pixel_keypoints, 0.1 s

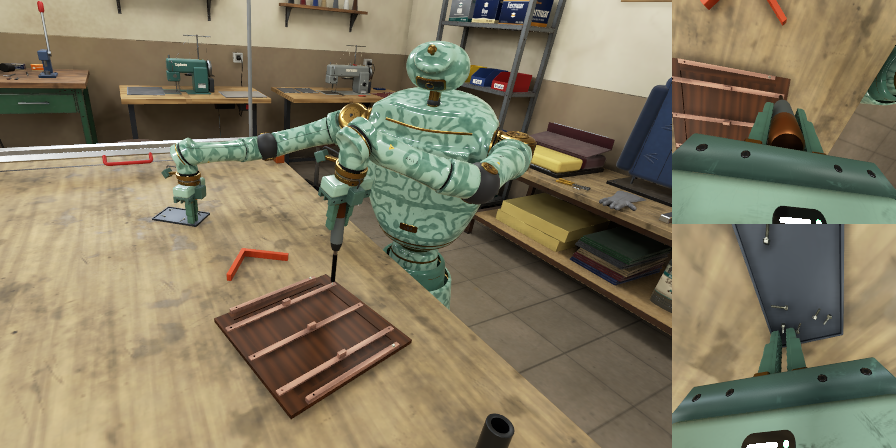R -448 -17 1241, -8 89 45, 19 -43 88, 9. L 3 -5 921, -20 78 59, 80 -22 56, 30. Base. Camera 598, 8 -89 -45

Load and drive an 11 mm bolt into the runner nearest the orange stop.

R354437500354494497360487503 L512431501504495492497498510 B500500500
